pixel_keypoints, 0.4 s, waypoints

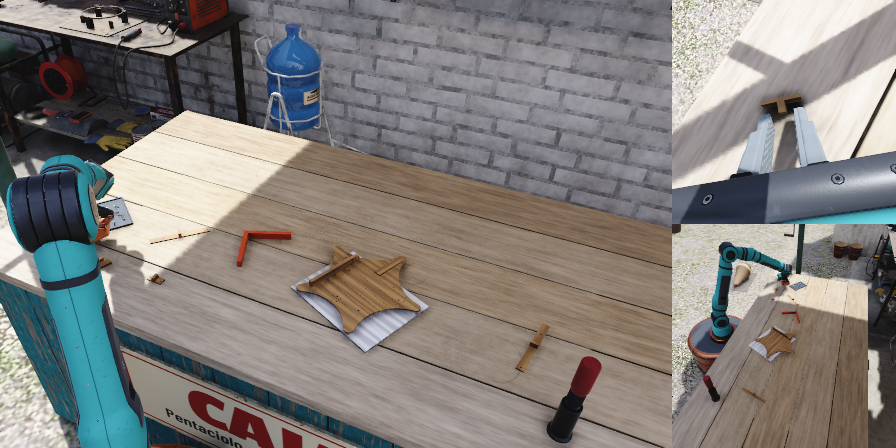R -760 48 1461, -63 71 31, -29 -59 76, 22. Base. Camera 1732, 2 -79 -61

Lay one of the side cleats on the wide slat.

R235484503213539503215524503
